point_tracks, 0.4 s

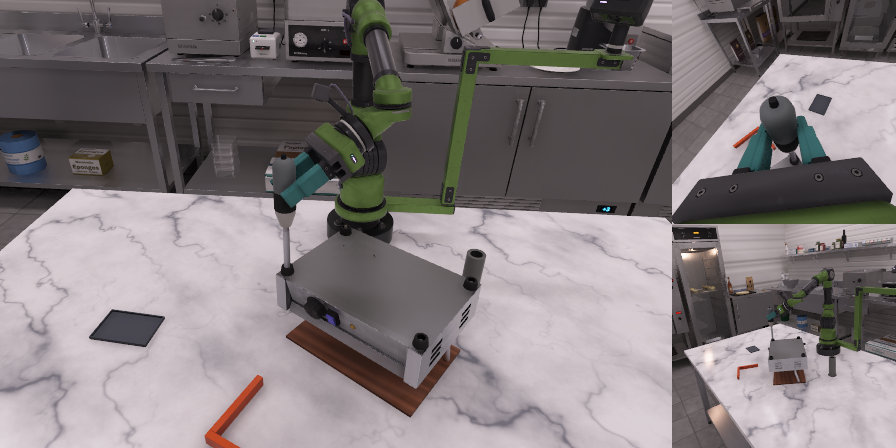R -78 -53 732, -77 63 -6, -45 -48 75, 36. Camera 666, 2 -85 -53
0: (344.1, 141.2, 0.739)
1: (291.9, 196.7, 0.711)
2: (278.6, 181.4, 0.753)

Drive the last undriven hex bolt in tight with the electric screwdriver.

0: (343.6, 143.6, 0.742)
1: (287.2, 194.2, 0.728)
2: (282.5, 188.7, 0.743)
